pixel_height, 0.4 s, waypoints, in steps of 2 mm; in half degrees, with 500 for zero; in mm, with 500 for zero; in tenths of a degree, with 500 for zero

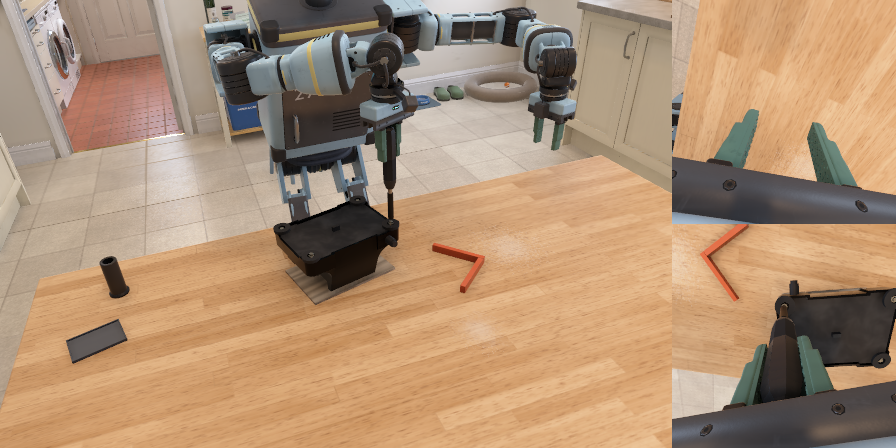R 78 480 1038, 1 100 0, -76 0 -65, 29. L 514 598 1297, 1 100 0, 46 0 -89, 51. Base. Camera 1550, -4 53 85, 100 7 0

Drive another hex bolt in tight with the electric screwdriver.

R388153533500500500471 L545141476499500500500 B500500500
